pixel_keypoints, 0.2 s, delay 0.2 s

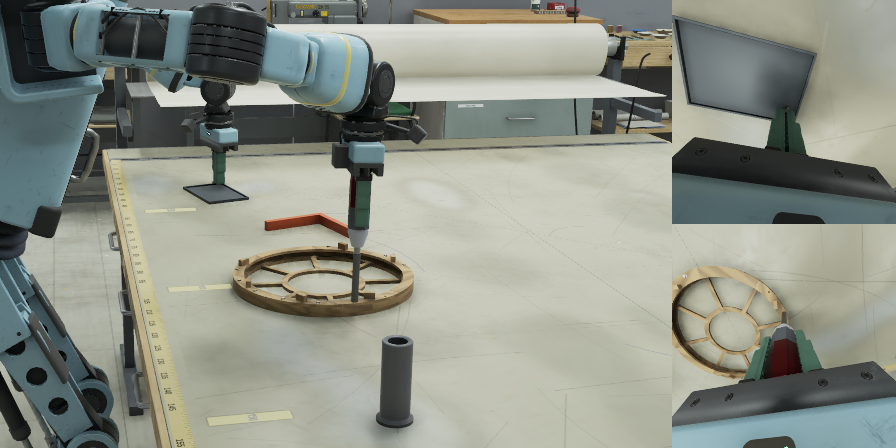R 36 -13 1694, -4 97 23, 17 23 -96, 32. L -269 -105 2494, -2 96 28, -50 -25 83, 2. Base. Camera 620, 2 -96 -28

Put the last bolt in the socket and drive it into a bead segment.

R541372541529483513532482531 L394330486390409477394410479 B500500500
